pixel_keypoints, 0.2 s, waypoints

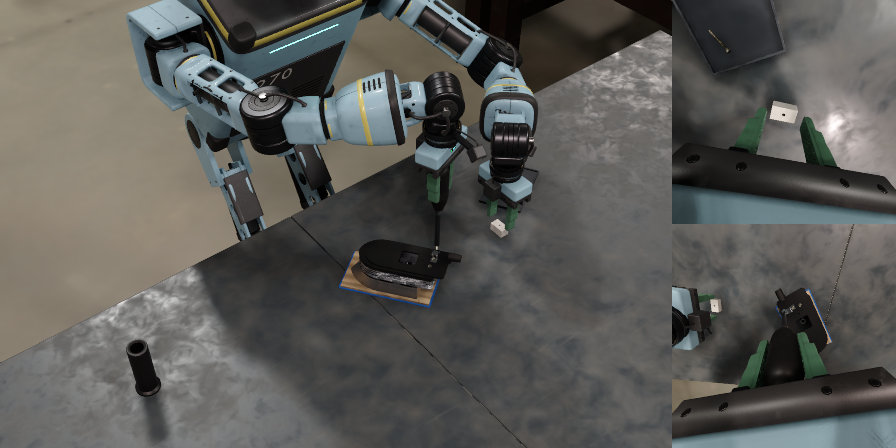R 195 -66 1745, 5 73 68, -56 58 -58, 35. L 351 -15 1972, 4 73 68, 57 54 -61, 45. Base. Camera 2164, -4 -72 -69

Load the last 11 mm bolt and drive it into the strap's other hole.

R604372500604443494600452506 L667427502 B500500500
